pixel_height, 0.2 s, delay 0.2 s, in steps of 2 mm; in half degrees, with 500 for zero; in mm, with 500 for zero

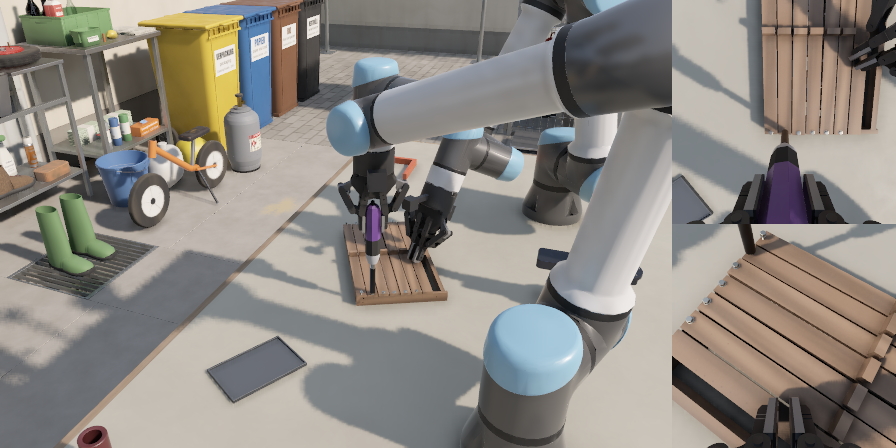R 169 641 1080, -35 90 -27, -61 0 79, 9. L 62 500 957, 0 100 0, 100 0 8, 29. Camera 1454, -1 47 88, 100 2 0

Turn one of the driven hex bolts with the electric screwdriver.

R416252402500500499501 L372219476500500500490
